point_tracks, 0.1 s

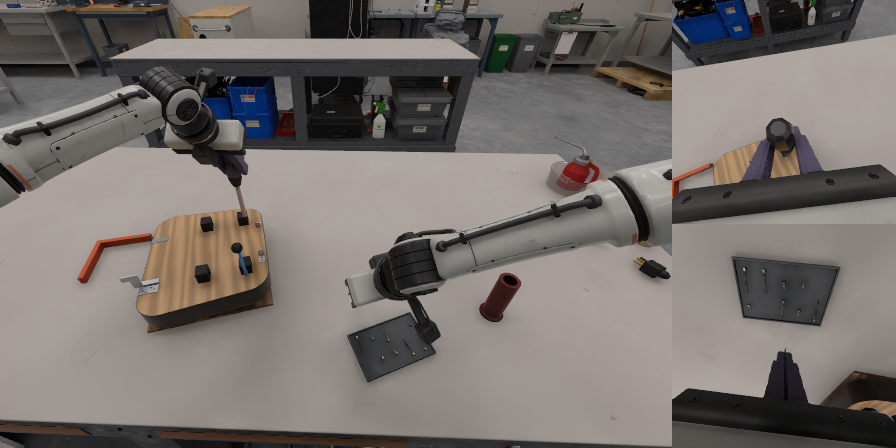R 65 143 610, -14 35 93, -95 21 -22, 2. L -230 -127 673, 2 20 98, 100 2 -2, 31. Base. Camera 571, 0 -76 -65
0: (383.5, 283.2, 0.499)
1: (371.5, 291.4, 0.613)
2: (361.7, 294.2, 0.608)
10: (211.4, 142.1, 0.556)
11: (245.0, 167.3, 0.673)
12: (222.7, 166.8, 0.674)
base: (0.000, 0.000, 0.000)

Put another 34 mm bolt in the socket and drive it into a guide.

0: (383.7, 279.9, 0.513)
1: (368.1, 279.8, 0.630)
2: (359.3, 282.1, 0.626)
10: (212.1, 144.5, 0.559)
11: (243.2, 169.2, 0.676)
12: (225.3, 168.8, 0.677)
